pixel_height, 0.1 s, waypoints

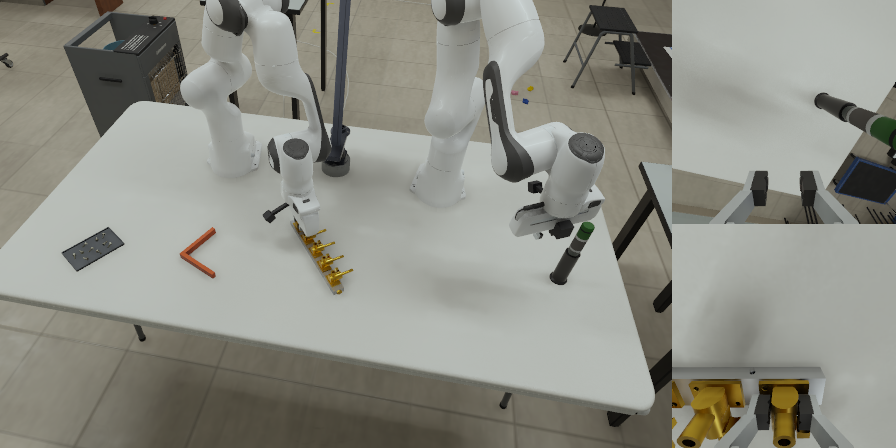R -93 1039 1011, -1 100 0, -45 -1 89, 21. L 525 834 788, 9 99 11, 97 -11 22, 26. Camera 1075, 1 72 70, 100 -2 0

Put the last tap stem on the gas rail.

R298221036500500501479 L563216276493505506500
